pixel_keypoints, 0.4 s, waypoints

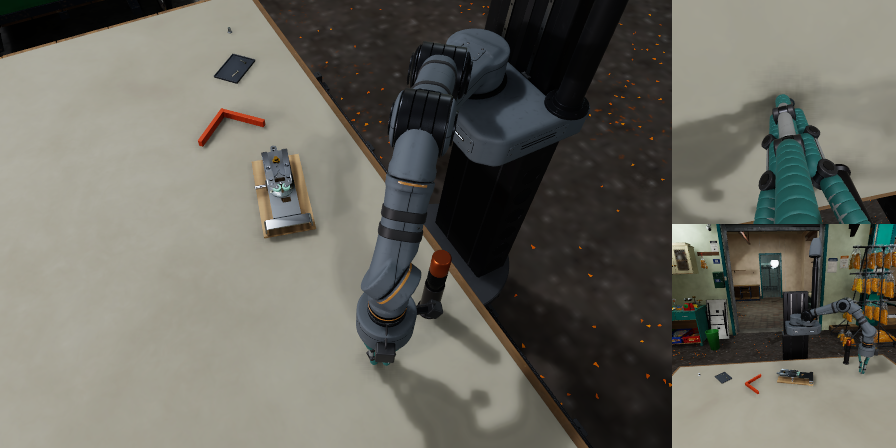R 87 257 1051, 2 59 81, -83 -44 34, 12. Base. Camera 1025, -2 -59 -81

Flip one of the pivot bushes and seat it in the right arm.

R543645487549694486538685485
